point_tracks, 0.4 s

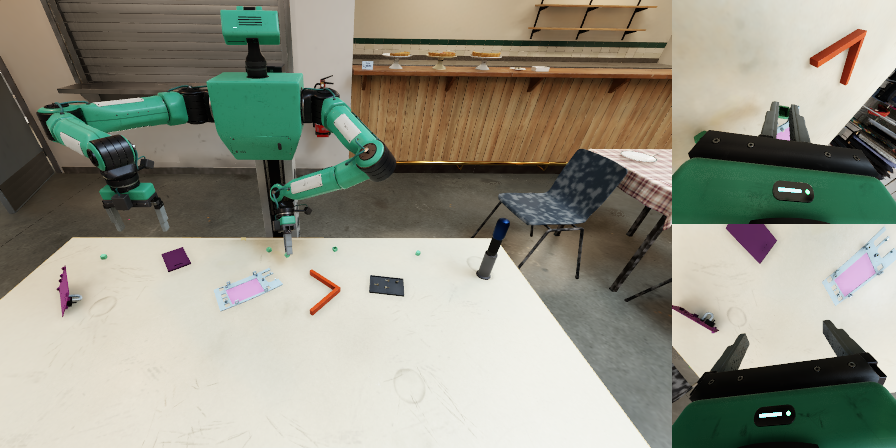R -525 6 829, -1 83 56, 100 0 2, 110. L -168 98 1089, 11 99 -7, 33 -10 -94, 16. Base. Camera 1510, 1 -83 -56
0: (125.1, 185.5, 0.762)
1: (117.4, 225.0, 0.828)
2: (165.8, 225.2, 0.830)
10: (284.5, 217.1, 1.096)
11: (288.8, 250.3, 1.072)
12: (286.9, 250.5, 1.105)
base: (0.000, 0.000, 0.000)

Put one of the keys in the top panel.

0: (125.1, 185.2, 0.761)
1: (117.3, 224.7, 0.828)
2: (165.7, 225.0, 0.830)
10: (277.6, 220.8, 1.079)
11: (283.0, 254.4, 1.058)
12: (283.7, 254.4, 1.077)
